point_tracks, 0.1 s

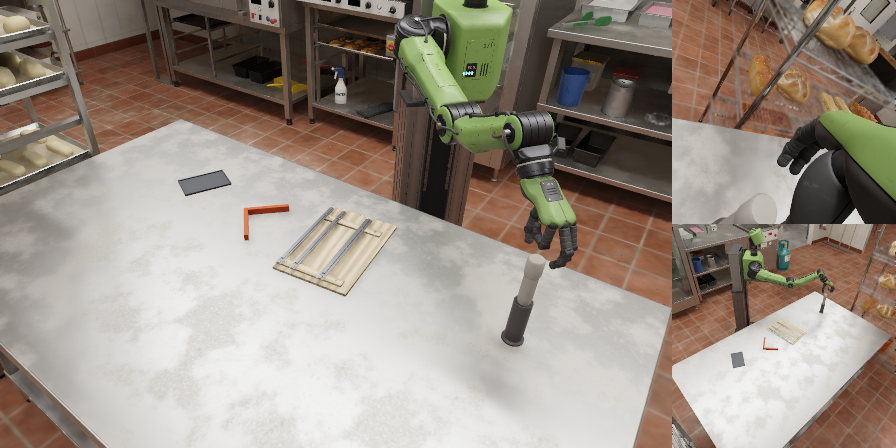R 386 47 934, -4 83 56, 34 53 -77, 62, tips 15 8 124, 24 85 125, 7 85 125, -10 40 66. Base. Camera 845, 0 -81 -59
0: (561.6, 192.6, 0.867)
1: (528.4, 236.1, 0.966)
2: (557.7, 261.4, 0.902)
3: (0.015, 0.008, 0.124)
4: (0.024, 0.085, 0.125)
5: (0.007, 0.085, 0.125)
6: (-0.010, 0.040, 0.066)
base: (0.000, 0.000, 0.000)

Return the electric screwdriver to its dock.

done
